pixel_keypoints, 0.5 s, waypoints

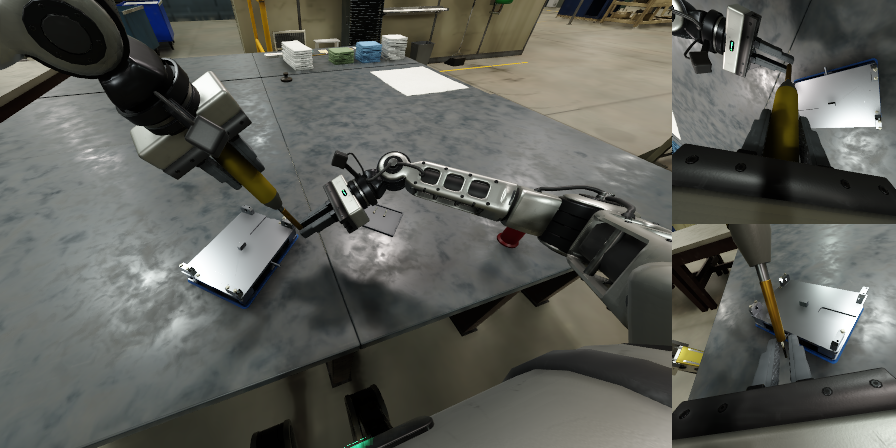R -63 8 482, -84 52 15, -31 -69 65, 13. L -138 -78 353, 24 32 92, -79 61 -1, 34. Base. Head -18 47. Camera 462, 0 -68 -73

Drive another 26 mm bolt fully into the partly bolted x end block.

R522458505476514501471494509 L359311541409413529419403531 B500500500 E500500
